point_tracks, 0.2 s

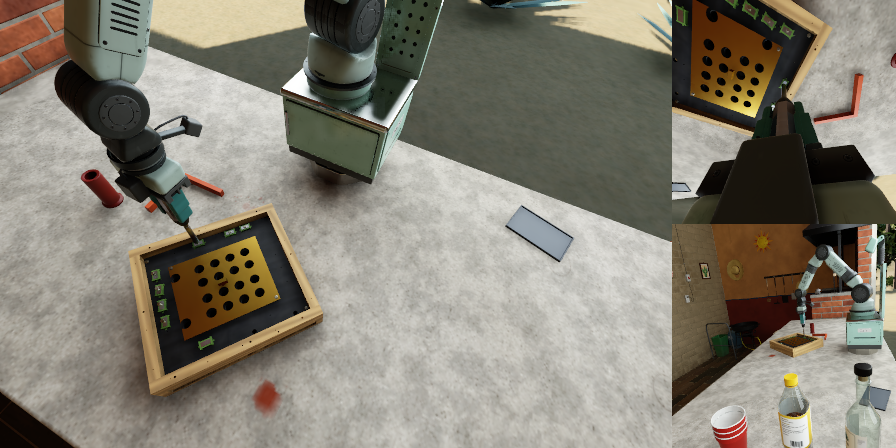R -291 -27 549, -7 54 84, -88 -42 20, 29. Camera 644, 6 -54 -84
0: (143.4, 160.5, 0.448)
1: (184.7, 213.5, 0.544)
2: (163.6, 202.3, 0.554)

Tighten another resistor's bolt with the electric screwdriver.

0: (144.2, 159.9, 0.449)
1: (178.9, 209.8, 0.547)
2: (170.3, 205.3, 0.551)
